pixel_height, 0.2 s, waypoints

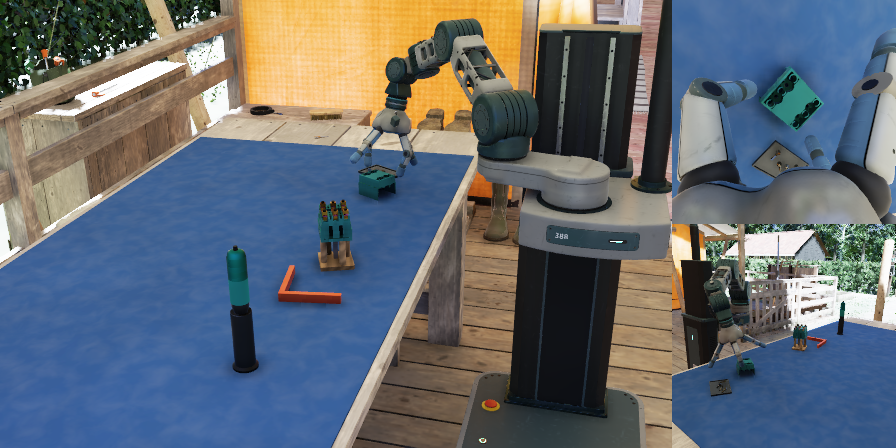R 110 748 2119, -21 96 -18, -68 -1 73, 99, tips 0 -59 157, 124 0 138, 0 59 157, -124 0 139. Base. Camera 823, -1 40 92, 100 3 0

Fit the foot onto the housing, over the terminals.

R379156099511500487501t500500500i500500500m500500500r501500500 B500500500
